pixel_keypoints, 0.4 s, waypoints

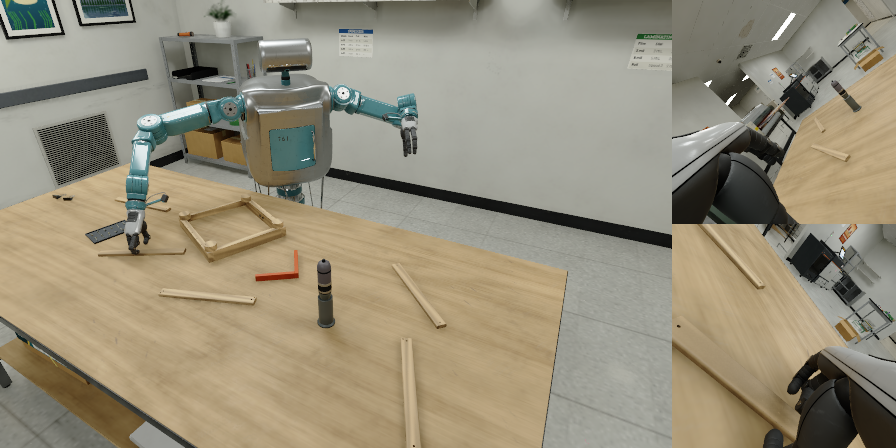R -666 88 1400, 2 87 49, -4 49 -87, 28, tips 16 17 107, 16 77 107, 6 44 74. L 262 -259 1472, 2 100 7, 0 -7 100, 96, tips 15 12 123, 21 -106 124, 4 -106 125. Base. Camera 761, -2 -87 -49

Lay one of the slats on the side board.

R298495498309536494305544502t501510498i501491498m500500496 L570341500t500500500 B500500500
